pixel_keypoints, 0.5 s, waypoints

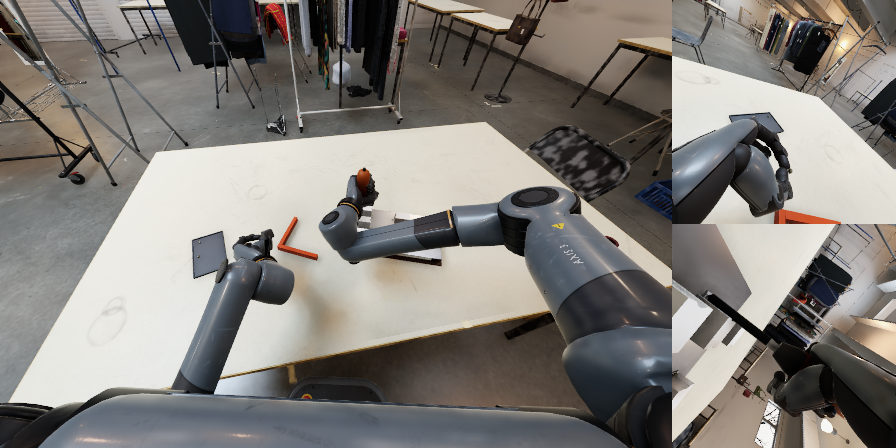R 126 -108 650, 88 -32 34, -47 -66 58, 0, tips 38 58 105, 24 37 70, 6 36 69, -13 33 63. L -209 40 624, 11 -36 93, 99 -9 -15, 0, tips 17 -39 107, 24 -50 109, 6 -45 65, -13 -42 58. Base. Camera 601, 0 -64 -77

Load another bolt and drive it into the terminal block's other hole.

R506462509544447505540441505t499502499i500509486m503509489r501511491 L434556592462509516457510530t501498499i500502498m500501500r500500500 B500500500
